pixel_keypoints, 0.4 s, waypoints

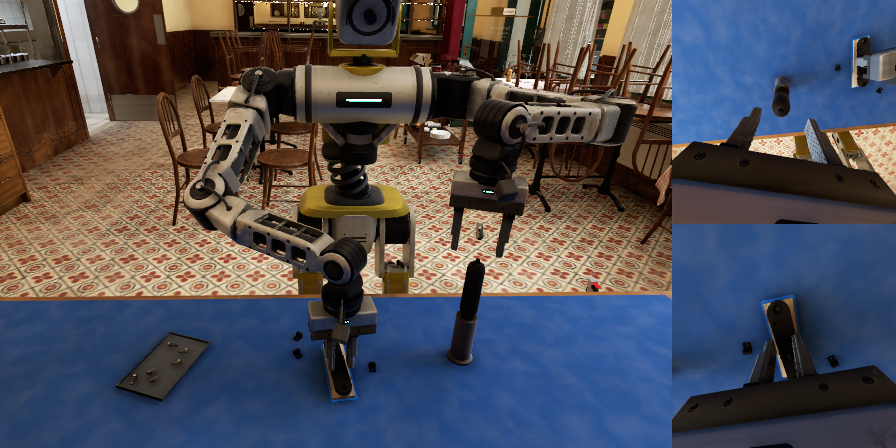R 8 245 755, -2 90 44, -98 7 -17, 24. L 240 36 714, -2 90 44, -95 -15 26, 62. Base. Camera 588, 2 -90 -44

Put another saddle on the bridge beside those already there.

R502604479512683488489690481 B500500500
